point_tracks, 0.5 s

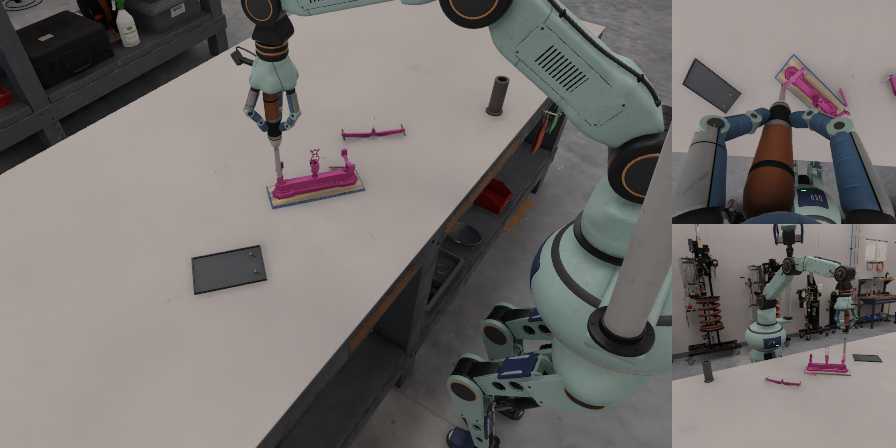R -121 -208 1033, -3 69 72, 89 -31 33, 22, tips 0 -26 145, 14 6 143, -14 7 143. Base. Camera 836, -1 -69 -73
0: (272.4, 67.8, 0.946)
1: (266.3, 124.0, 1.026)
2: (285.2, 119.1, 1.040)
3: (0.000, -0.026, 0.145)
4: (0.014, 0.006, 0.143)
5: (-0.014, 0.007, 0.143)
base: (0.000, 0.000, 0.000)

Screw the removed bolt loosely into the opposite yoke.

0: (268.8, 65.5, 0.950)
1: (271.7, 123.6, 1.025)
2: (275.6, 116.5, 1.044)
3: (0.000, 0.005, 0.127)
4: (-0.009, -0.013, 0.124)
5: (0.007, -0.011, 0.126)
